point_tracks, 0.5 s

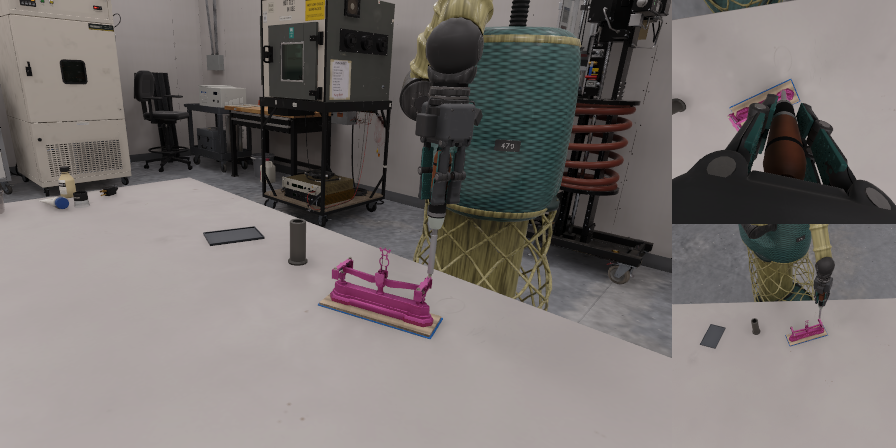R 179 -57 760, -3 95 31, 35 30 -89, 28. Camera 429, 3 -95 -32
0: (445.7, 119.0, 0.723)
1: (430.8, 186.8, 0.781)
2: (446.2, 193.3, 0.738)

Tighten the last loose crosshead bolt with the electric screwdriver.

0: (445.2, 120.5, 0.723)
1: (434.7, 189.9, 0.769)
2: (440.9, 192.6, 0.751)
